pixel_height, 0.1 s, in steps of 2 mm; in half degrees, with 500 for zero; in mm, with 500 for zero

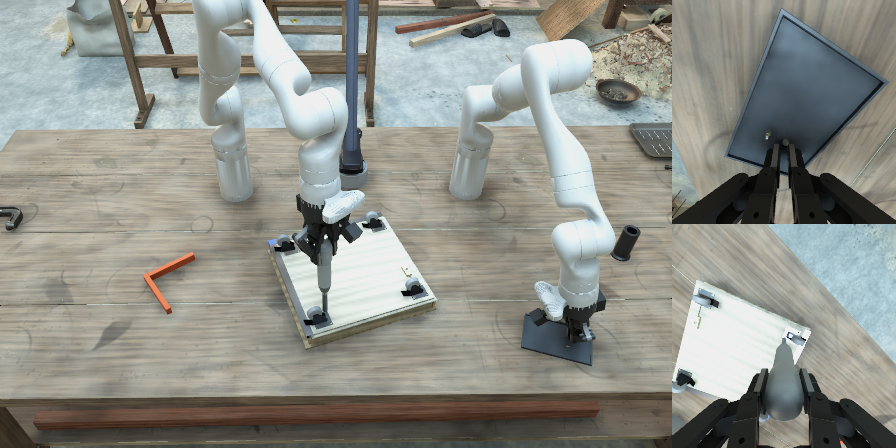R -25 808 779, 3 100 -3, -72 0 -69, 34. L 520 1022 734, 24 97 4, -16 0 99, 8. Camera 1812, 0 69 73, 100 0 0

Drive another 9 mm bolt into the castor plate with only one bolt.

R322249502500500500490 L573332395500500500501
